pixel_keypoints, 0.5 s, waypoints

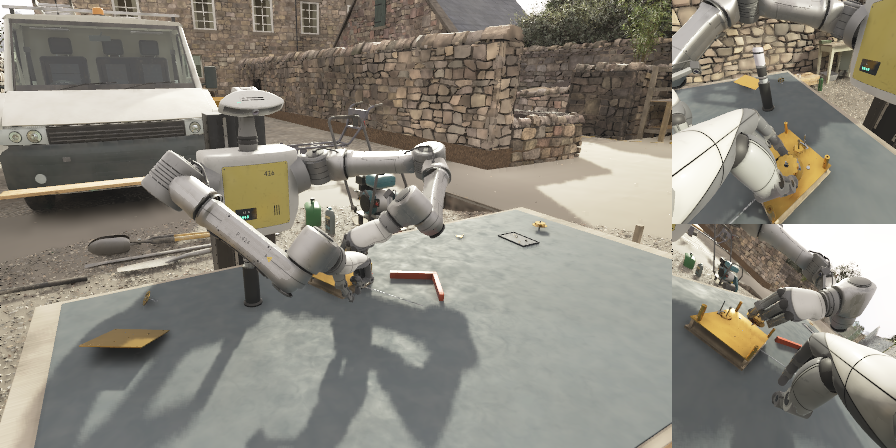R 45 166 1004, 18 85 49, 61 -49 62, 3, tips 16 36 134, 17 64 136, 7 47 80, -11 43 71. L 43 93 1158, -23 67 70, 89 -15 43, 19, tips 15 -26 134, 17 -74 135, 7 -49 68, -11 -46 60. Base. Camera 549, -1 -94 -33

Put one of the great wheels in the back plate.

R508546498516612496522603493t500500500i500500500m500500500r500500500 L526505500518547497510549503t495486497i502514496m500500500r500500500 B500500500
